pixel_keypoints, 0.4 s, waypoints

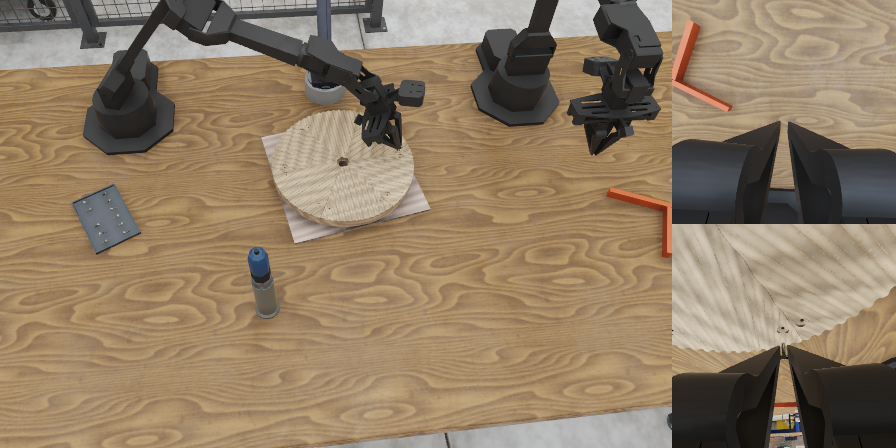R 134 -172 1194, 51 57 64, 25 -81 53, 6. L 487 -143 1047, -1 62 79, -99 8 -7, 6. Camera 1744, 2 -55 -84

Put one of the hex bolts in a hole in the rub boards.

R535324506560388507561378504 L781310500748386500763385500
